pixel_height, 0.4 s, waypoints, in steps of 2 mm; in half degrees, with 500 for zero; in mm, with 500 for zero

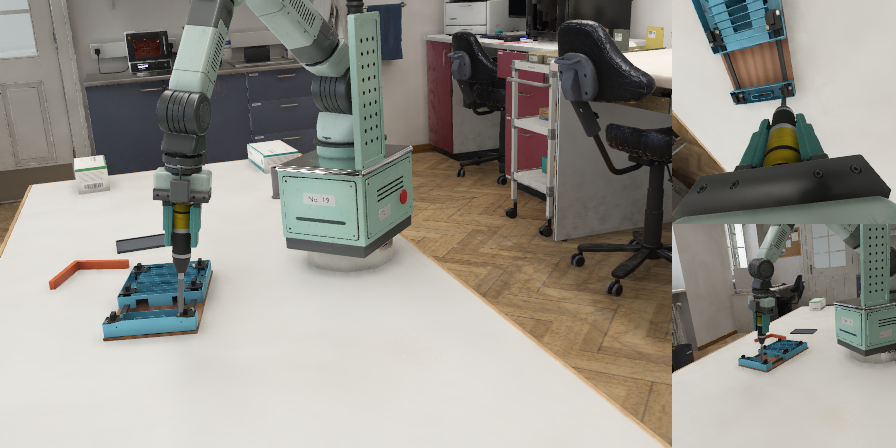R -299 404 1258, -14 99 -4, 99 14 6, 34. Camera 1347, -2 30 95, 100 6 0

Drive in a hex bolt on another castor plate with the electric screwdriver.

R180239470500500500467
